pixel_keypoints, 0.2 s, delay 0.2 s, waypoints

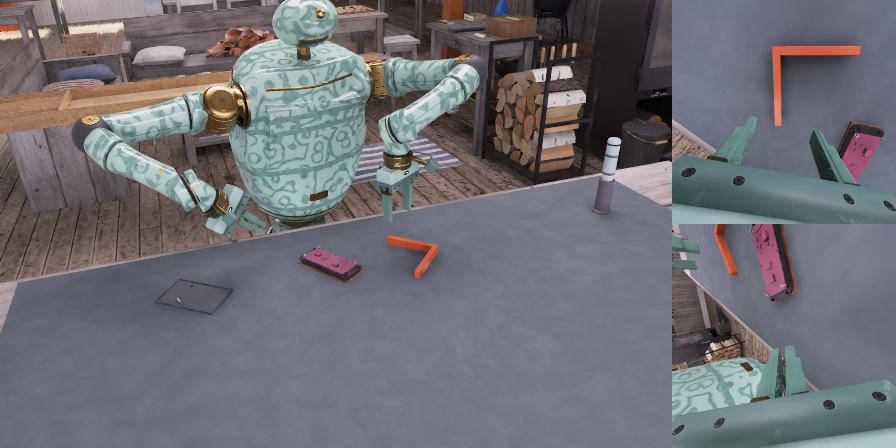R -187 6 1395, 65 38 66, -42 90 -10, 6. L 151 -33 1413, 5 88 47, -65 38 -65, 68. Base. Camera 1503, -5 -88 -47

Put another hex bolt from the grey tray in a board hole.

R400492492439504498439515495 L561411500548490498571469501 B500500500
